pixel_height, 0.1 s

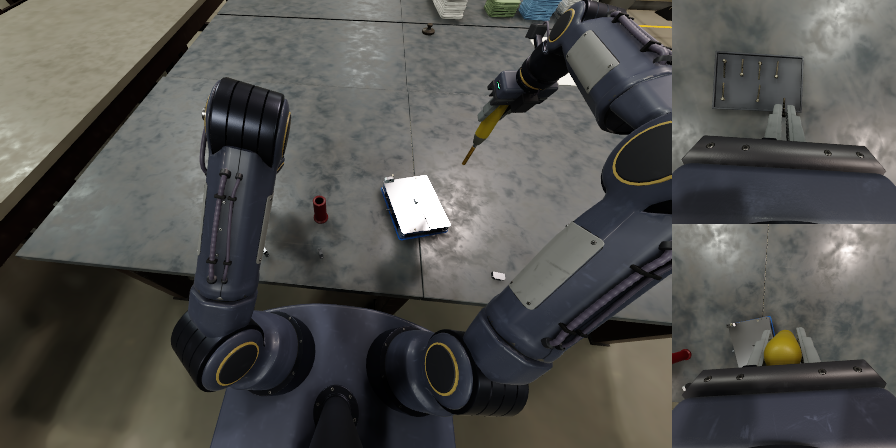R 382 388 542, -3 93 37, 100 1 7, 34. L -271 647 515, -43 86 25, 51 0 86, 6. Base. Camera 691, 0 86 51, 100 0 0

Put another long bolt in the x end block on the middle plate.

R491114304500500500466 L267184060492497486494
